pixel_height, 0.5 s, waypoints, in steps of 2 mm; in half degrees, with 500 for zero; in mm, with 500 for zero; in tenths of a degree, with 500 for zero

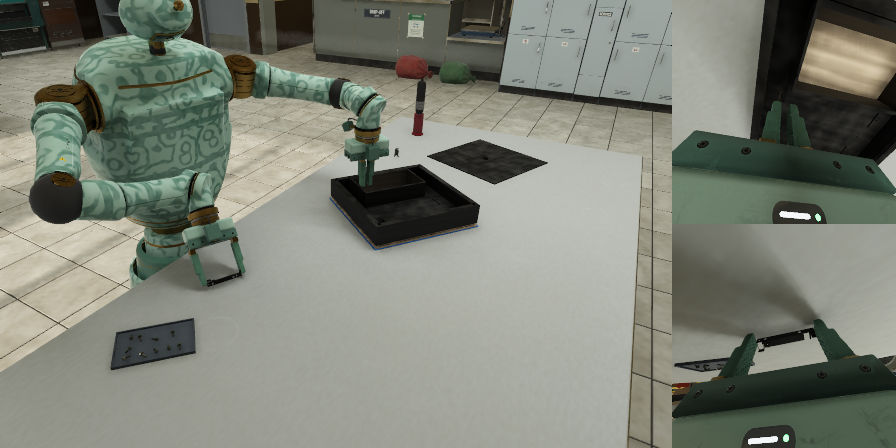R -260 631 863, 31 81 -50, 85 0 53, 80. L 81 536 1166, 0 100 0, 93 0 38, 10. Base. Camera 1407, 0 50 87, 100 0 0

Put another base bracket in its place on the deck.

R221273388492500495516 L365180436500500500500 B500500500
